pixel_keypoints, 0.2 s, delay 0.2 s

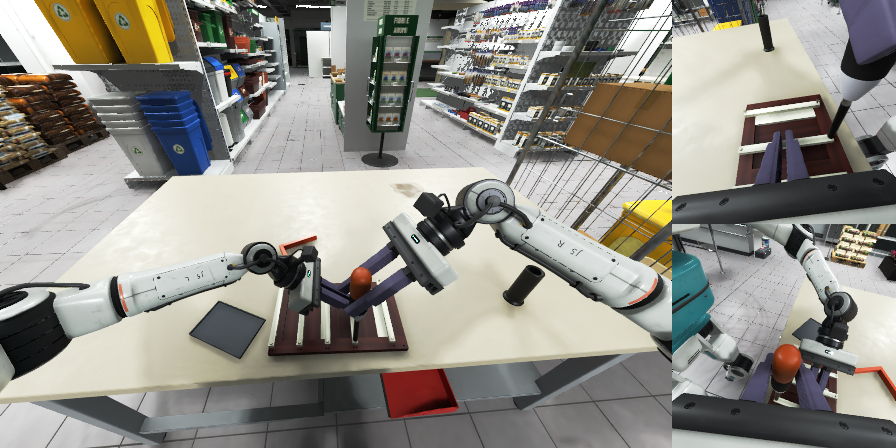R 25 130 396, -74 63 25, -25 -60 76, 36. L 39 198 556, 74 51 43, 4 61 -79, 8. Base. Head -4 38. Camera 536, 0 -79 -61

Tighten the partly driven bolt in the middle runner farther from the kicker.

R570549500519626510511593491 L477589501515627496514608506 B500500500
